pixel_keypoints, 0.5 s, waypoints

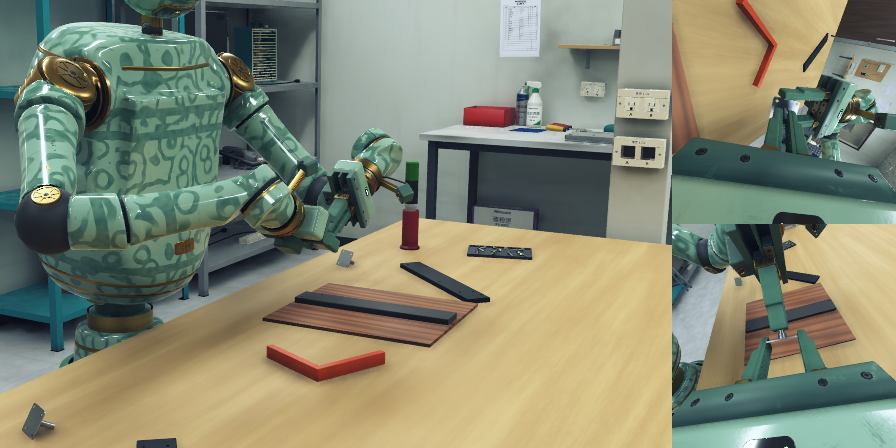R -25 31 1538, 41 34 85, 88 10 -46, 37. L -14 12 1558, -42 65 -63, -23 -75 -62, 7. Base. Camera 502, 2 -98 -20

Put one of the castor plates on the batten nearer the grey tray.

R450490500461523504506532496 L520441500490502502493515499 B500499500
